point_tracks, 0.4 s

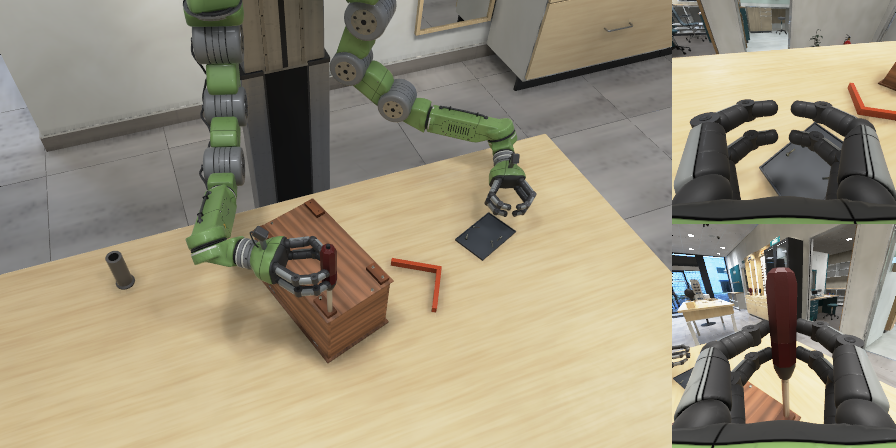R -18 89 1097, 95 18 -25, -30 74 -60, 23, tips 18 -20 145, 18 19 145, -18 19 145, -18 -20 145. L 463 -27 1506, 0 90 -43, -100 0 0, 12, tips 18 14 131, 18 -14 131, -18 -14 131, -18 14 131. Base. Camera 1988, 0 -65 -76
0: (267.6, 257.3, 1.127)
1: (328.8, 261.0, 1.110)
2: (321.8, 278.6, 1.084)
3: (0.018, -0.020, 0.145)
4: (0.018, 0.019, 0.145)
5: (-0.018, 0.019, 0.145)
6: (-0.018, -0.020, 0.145)
10: (505.5, 173.3, 1.558)
11: (505.1, 212.8, 1.506)
12: (517.3, 212.8, 1.506)
13: (0.018, 0.014, 0.131)
14: (0.018, -0.014, 0.131)
15: (-0.018, -0.014, 0.131)
16: (-0.018, 0.014, 0.131)
base: (0.000, 0.000, 0.000)

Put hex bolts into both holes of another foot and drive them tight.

0: (267.7, 255.6, 1.122)
1: (328.0, 262.7, 1.100)
2: (323.4, 274.2, 1.084)
3: (0.019, 0.002, 0.136)
4: (0.019, -0.015, 0.127)
5: (-0.017, -0.016, 0.127)
6: (-0.018, 0.014, 0.127)
10: (505.5, 173.6, 1.558)
11: (505.2, 213.1, 1.506)
12: (517.3, 213.1, 1.506)
14: (0.018, -0.014, 0.130)
